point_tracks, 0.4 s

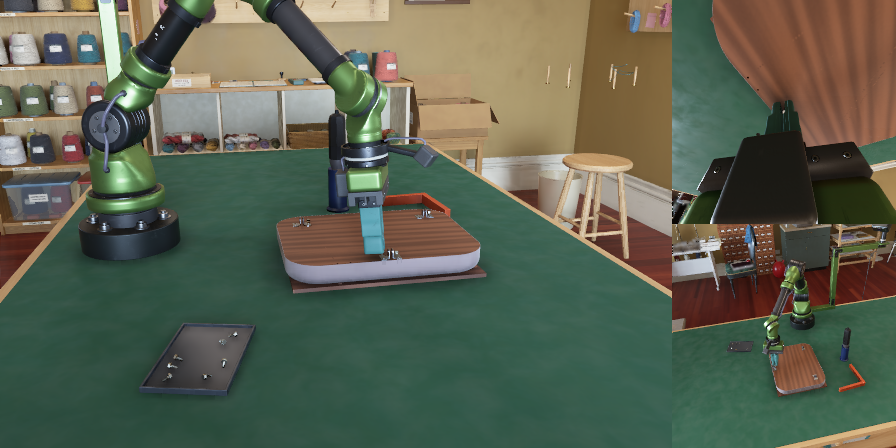R 57 30 909, 10 95 30, 17 -31 93, 5. Camera 375, -1 -95 -32
0: (366.2, 164.3, 0.873)
1: (372.3, 245.7, 0.898)
2: (374.1, 240.1, 0.921)

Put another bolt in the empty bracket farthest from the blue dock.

0: (366.5, 165.8, 0.874)
1: (372.3, 247.1, 0.898)
2: (374.1, 241.4, 0.921)
